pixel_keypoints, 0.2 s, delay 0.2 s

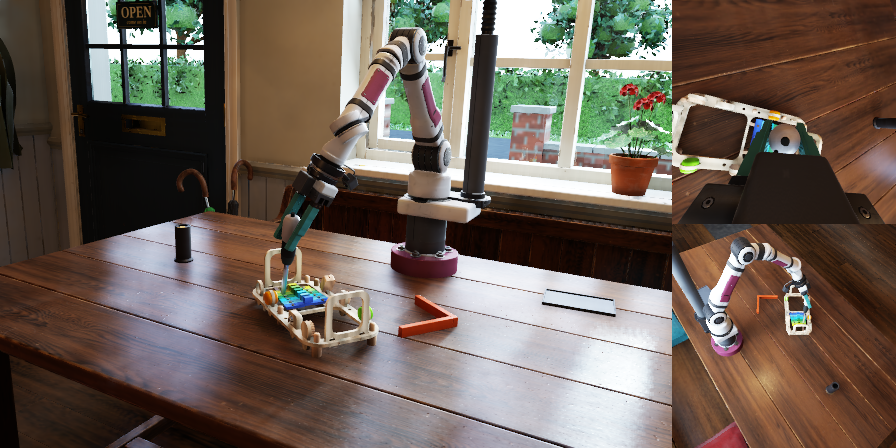R -97 28 1135, -50 84 20, -54 -48 69, 35. Camera 471, 3 -97 -24

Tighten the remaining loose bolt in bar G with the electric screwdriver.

R487454476456534498450524476
